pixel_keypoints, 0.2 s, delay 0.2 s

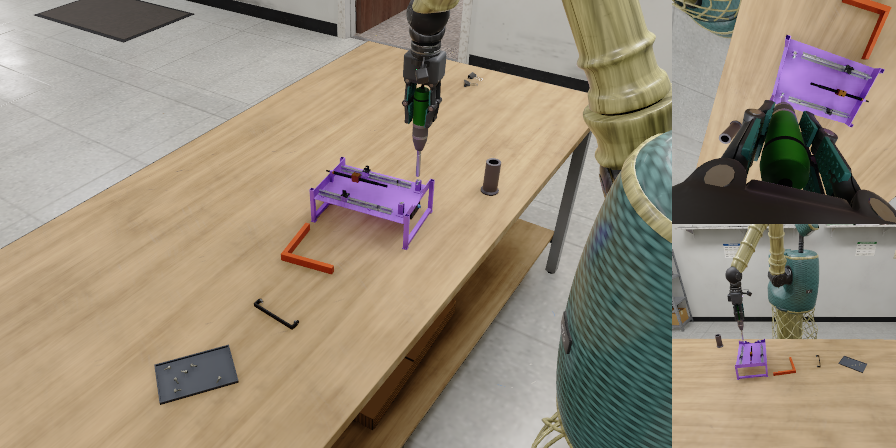R 194 -250 1406, 2 79 61, -88 -27 38, 35. Base. Camera 946, -3 -79 -61

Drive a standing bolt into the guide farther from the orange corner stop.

R587262499588337504579334495 B500500500
